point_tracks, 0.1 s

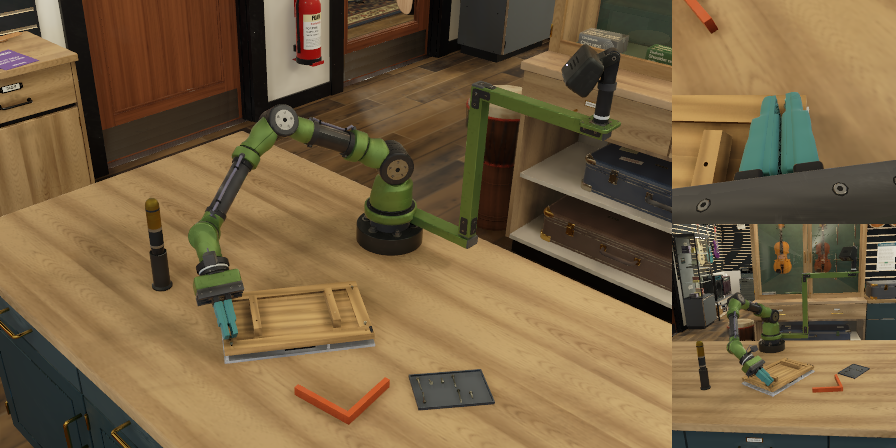R -216 218 1611, 29 89 -35, -93 18 -31, 6. Camera 1051, 0 -87 -50
0: (214.6, 276.2, 1.653)
1: (234.9, 328.8, 1.615)
2: (222.4, 331.7, 1.607)

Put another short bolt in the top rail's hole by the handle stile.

0: (213.1, 279.7, 1.667)
1: (232.8, 329.6, 1.616)
2: (223.2, 331.9, 1.610)
